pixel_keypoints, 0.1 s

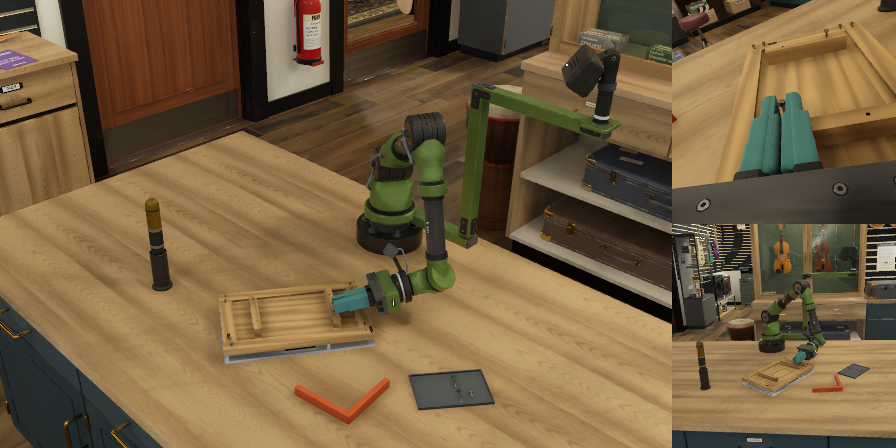R 6 168 1671, -97 25 -7, -18 -47 86, 6. Camera 1051, 0 -87 -50

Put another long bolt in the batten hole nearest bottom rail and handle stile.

R556596500504625496500609504
